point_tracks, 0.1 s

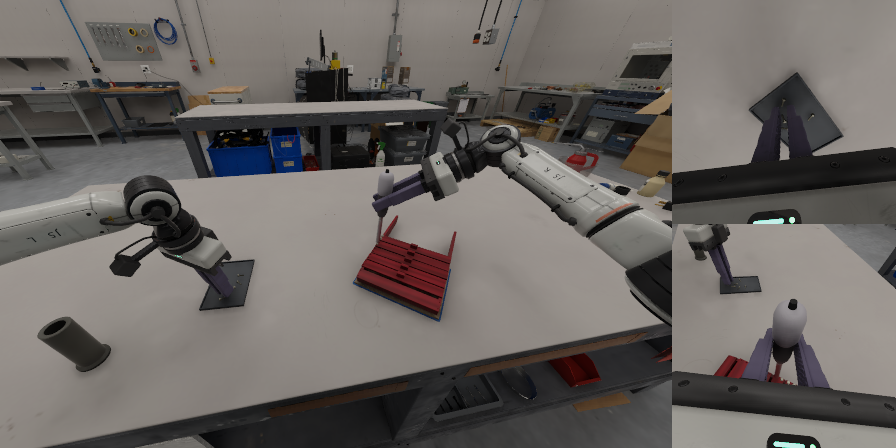R 105 -55 549, -81 36 46, 21 -56 80, 30. L -260 150 517, 6 72 69, -92 -22 31, 11. Base. Camera 448, 0 -82 -57
0: (426.7, 178.2, 0.493)
1: (377.2, 205.5, 0.529)
2: (378.3, 195.8, 0.569)
10: (197.1, 255.8, 0.434)
11: (217.6, 285.7, 0.522)
12: (227.7, 289.8, 0.513)
base: (0.000, 0.000, 0.000)

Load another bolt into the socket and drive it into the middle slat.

0: (426.1, 179.1, 0.494)
1: (376.8, 205.2, 0.534)
2: (377.7, 197.4, 0.566)
10: (197.6, 258.3, 0.437)
11: (218.3, 287.6, 0.525)
12: (228.1, 292.0, 0.515)
